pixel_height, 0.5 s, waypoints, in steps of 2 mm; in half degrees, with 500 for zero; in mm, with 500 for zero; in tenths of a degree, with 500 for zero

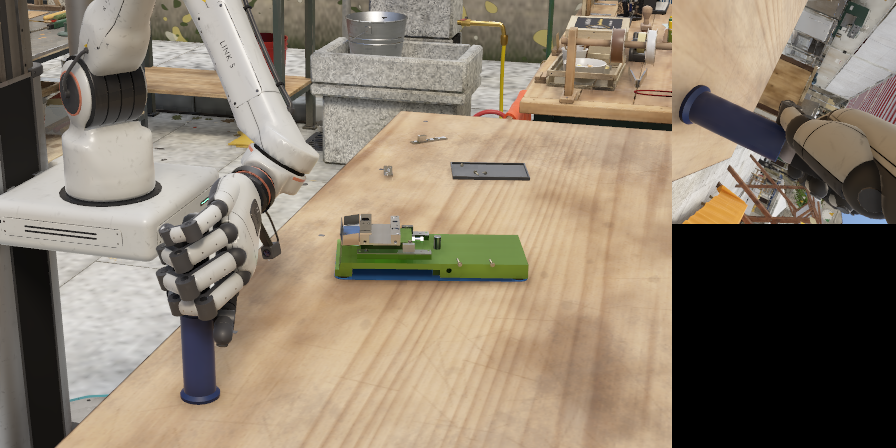R -227 519 1195, -86 28 -44, 46 2 -89, 0, tips 77 142 110, 32 87 134, 7 74 120, -17 68 106, -43 80 117. Base. Camera 1415, 0 34 94, 100 0 0

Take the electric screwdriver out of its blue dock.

R139292448503499500500t505498501i500495496m500497494r500498496l500499499 B500500500
